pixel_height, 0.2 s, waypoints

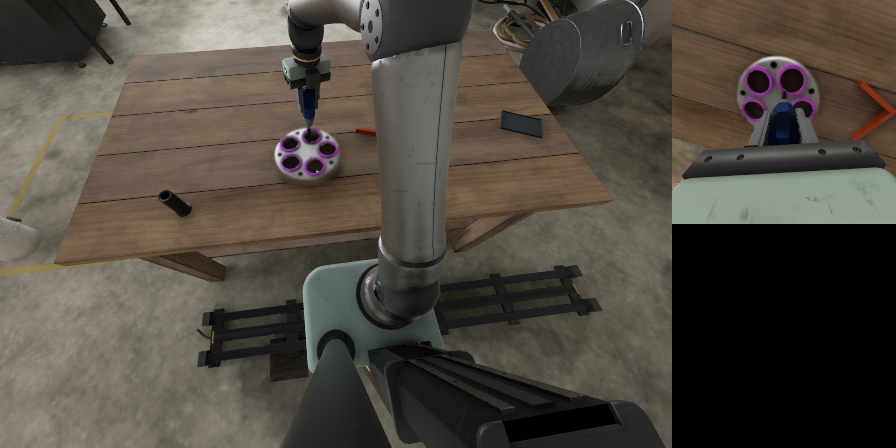R -80 453 574, -9 100 -4, 88 9 46, 33. Base. Camera 631, 0 91 40, 100 0 0

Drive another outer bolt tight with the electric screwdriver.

R313104171492500513490 B500500500
